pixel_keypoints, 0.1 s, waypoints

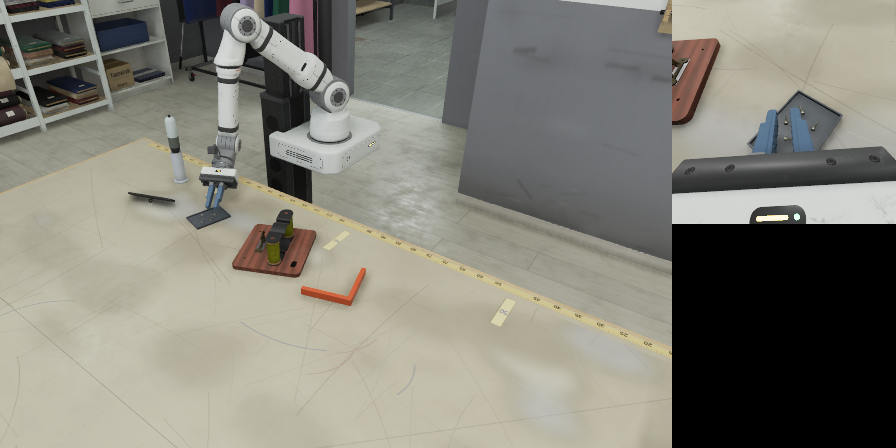R -380 -59 1525, -14 91 -40, -99 -9 12, 14. Base. Camera 844, 0 -83 -55

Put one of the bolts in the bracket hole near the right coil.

R386424504383475503372473503 B500500500
